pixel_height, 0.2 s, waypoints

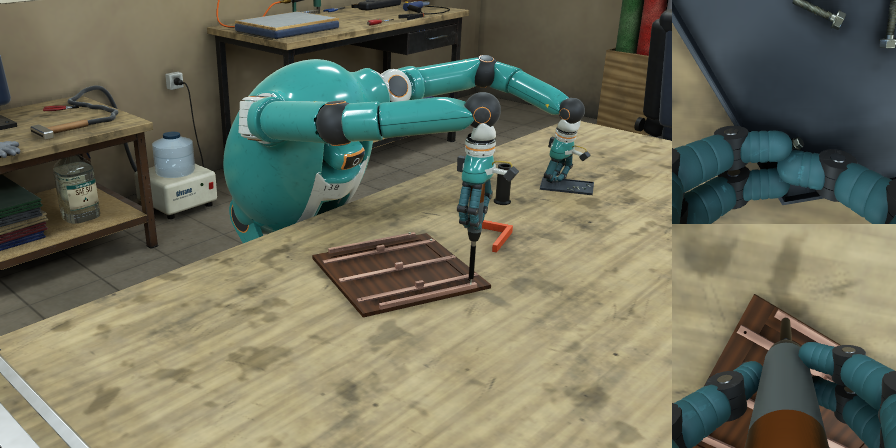R 287 639 1441, 1 100 0, -55 1 -83, 21, tips 0 -20 145, 12 17 146, -12 19 145. L 645 810 2106, -4 98 21, -71 12 -70, 0, tips 0 5 128, 12 -4 129, -12 -4 130. Base. Camera 813, 0 41 91, 100 1 0

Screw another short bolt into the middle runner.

R475219172501500500485t500515494i500491497m500486494 L553180001500500502500t500499500i500502499m500501499 B500499500
